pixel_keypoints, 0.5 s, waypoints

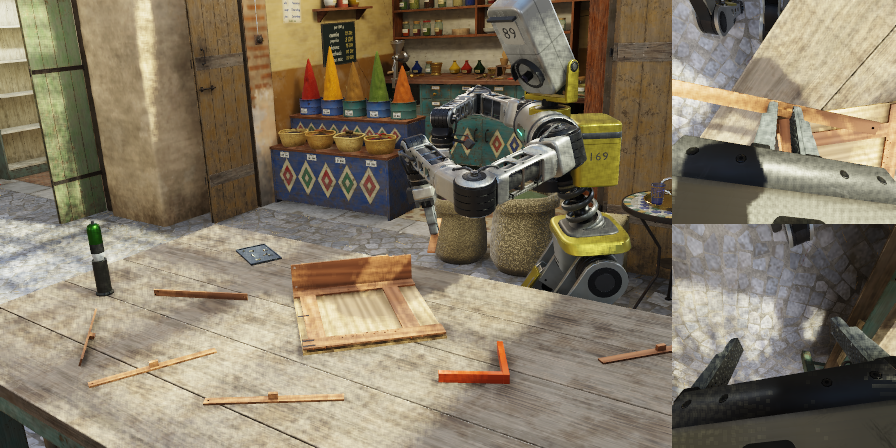R 332 -120 2020, 6 95 30, -21 30 -93, 110. L 247 10 1647, 25 94 24, -21 30 -93, 17. Base. Camera 677, -6 -95 -30

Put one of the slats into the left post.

R599387488599438489600453487 L592442480602513484603507480 B500500497
